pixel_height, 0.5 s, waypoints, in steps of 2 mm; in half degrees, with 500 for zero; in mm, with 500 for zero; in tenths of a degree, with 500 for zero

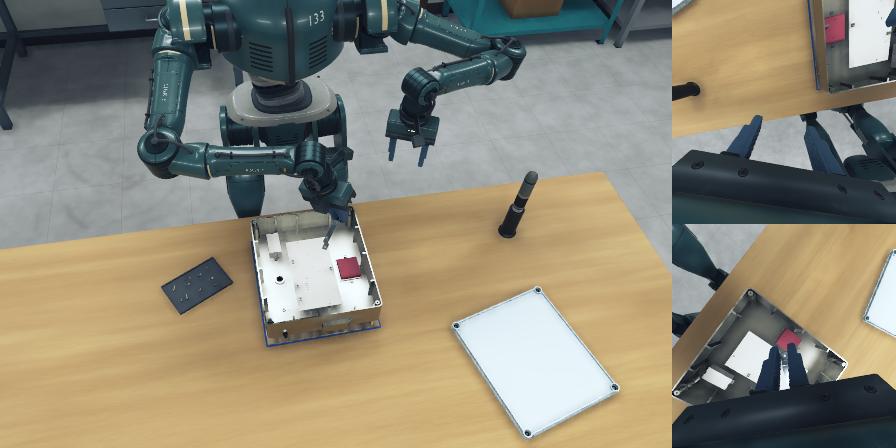R 51 1013 819, 32 94 9, 85 -25 -47, 11. L 207 955 952, 0 100 0, -97 0 22, 59. Base. Camera 1978, 3 79 62, 100 -4 0

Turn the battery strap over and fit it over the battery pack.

R345224461482442524489 L405157512 B500500500
